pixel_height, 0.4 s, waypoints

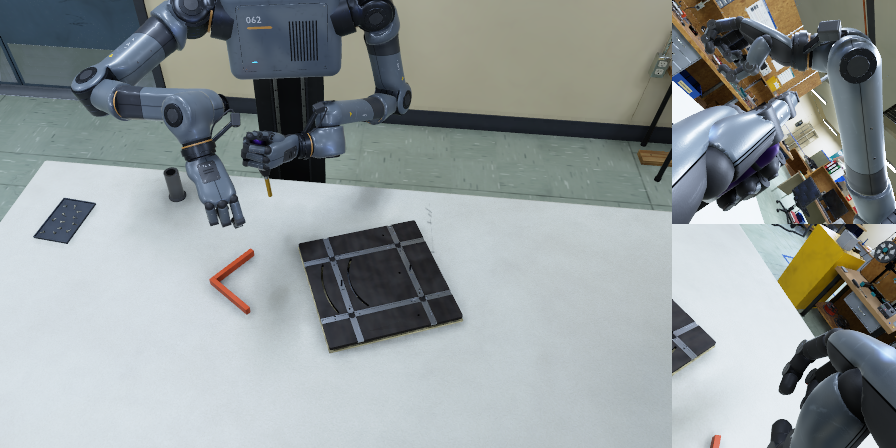R -216 813 783, 1 100 0, 43 0 -90, 12, tips 17 27 107, 26 66 109, 6 44 74, -13 40 67. L -221 799 1022, -96 -17 23, 22 8 97, 0, tips 68 -95 79, 25 -49 85, 6 -42 78, -13 -43 76. Base. Camera 1087, 0 73 69, 100 0 0

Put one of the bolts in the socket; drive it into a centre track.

R213217273500505500501t500500500i500500500m500500499r500500499 L230136288500504500500t499499500i500500497m500500496r500500498 B500500498
